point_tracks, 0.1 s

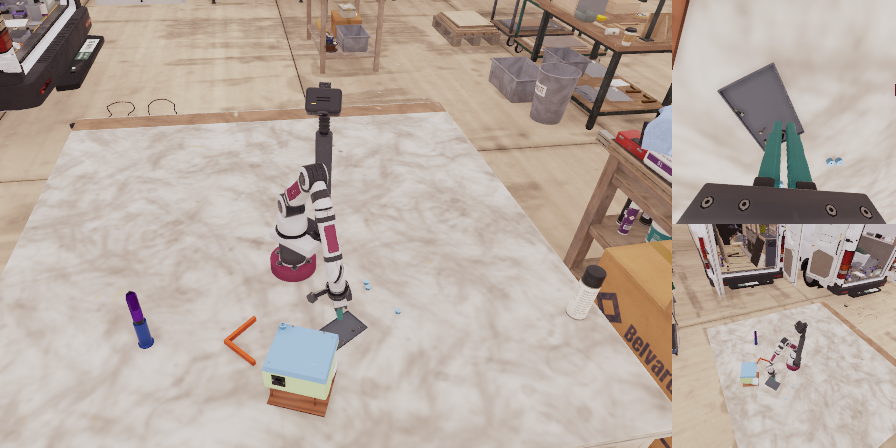R 11 293 1604, 4 63 78, -22 -75 62, 6. Camera 1292, 3 -78 -63
0: (337.0, 294.4, 1.511)
1: (339.3, 317.1, 1.596)
2: (337.5, 310.1, 1.612)

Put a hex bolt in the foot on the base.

0: (334.5, 295.5, 1.501)
1: (338.6, 315.5, 1.592)
2: (338.0, 309.8, 1.604)
